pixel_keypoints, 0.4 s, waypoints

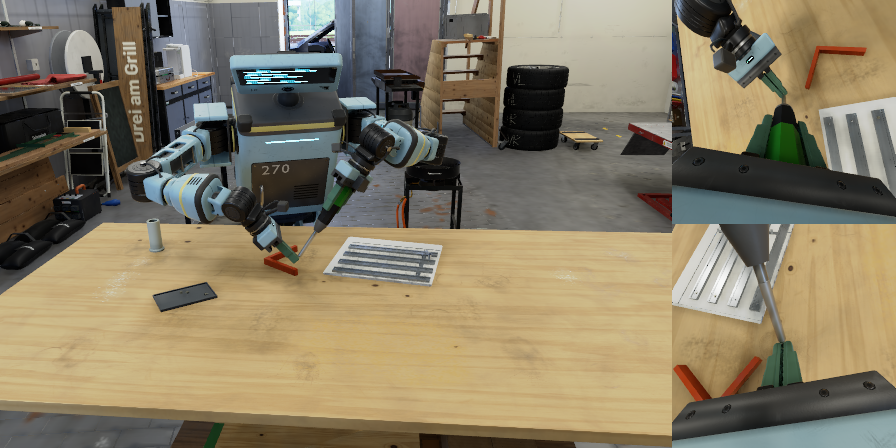R -115 90 1466, 64 68 37, 16 35 -92, 2. L -10 -45 1434, -55 81 21, 54 16 82, 33. Base. Camera 681, -2 -94 -35

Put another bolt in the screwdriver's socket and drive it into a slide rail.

R426503500456546497457549502 L521416501496471492495473509 B500500500
